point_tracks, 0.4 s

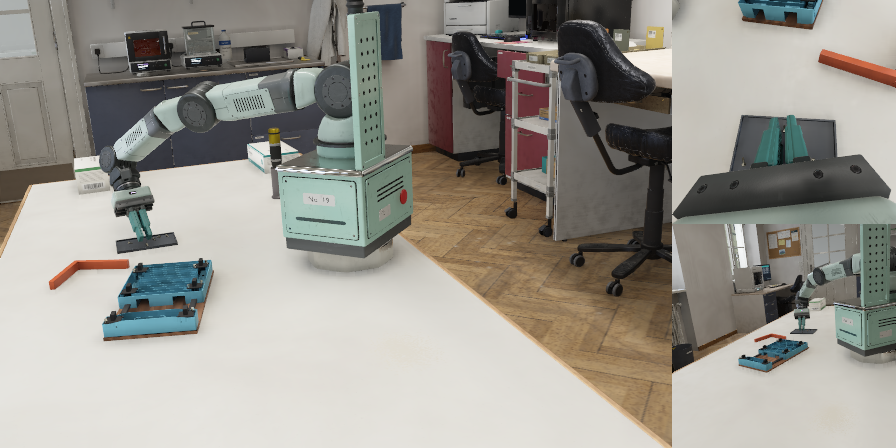R -479 26 1867, 39 85 -34, -86 20 -48, 11. Camera 1347, -6 -95 -30
0: (129.0, 192.9, 1.908)
1: (149.3, 231.9, 1.875)
2: (137.3, 234.5, 1.860)

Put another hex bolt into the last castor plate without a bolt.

0: (132.1, 195.4, 1.910)
1: (151.4, 234.8, 1.874)
2: (139.5, 236.7, 1.858)
